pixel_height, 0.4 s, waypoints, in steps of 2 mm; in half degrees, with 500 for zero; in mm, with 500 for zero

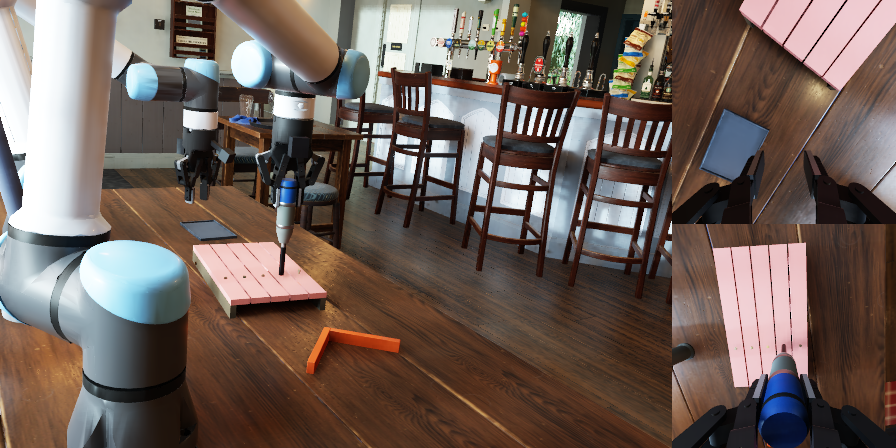R -67 278 1186, 0 100 1, 93 0 36, 35. L -289 350 1433, 0 100 0, -49 0 -87, 43. Camera 1239, 3 27 96, 100 -10 0

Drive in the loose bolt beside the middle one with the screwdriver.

R286196478501500500465
